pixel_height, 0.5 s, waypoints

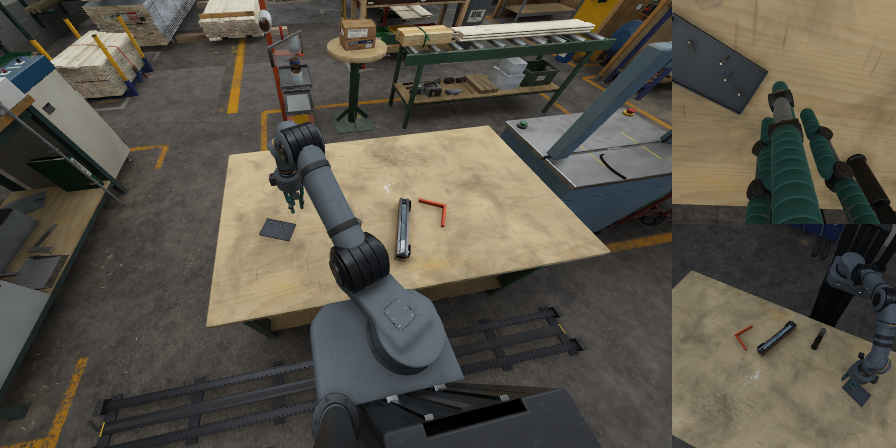R -173 754 604, 0 100 0, 44 0 90, 34. Base. Camera 886, 0 83 56, 100 0 0

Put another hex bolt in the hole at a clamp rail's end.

R295206132500501499500 B500595499
